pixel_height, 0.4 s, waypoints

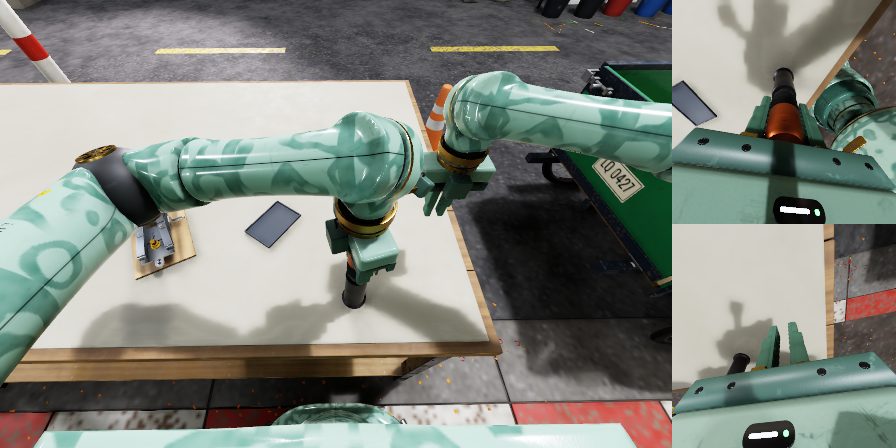R 189 402 322, 0 100 0, 100 0 2, 14. L 34 377 191, 1 100 -1, 28 -1 -96, 36. Base. Camera 523, 0 81 58, 100 0 0

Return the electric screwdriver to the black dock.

R433208121 L356264146500500500519 B500500500
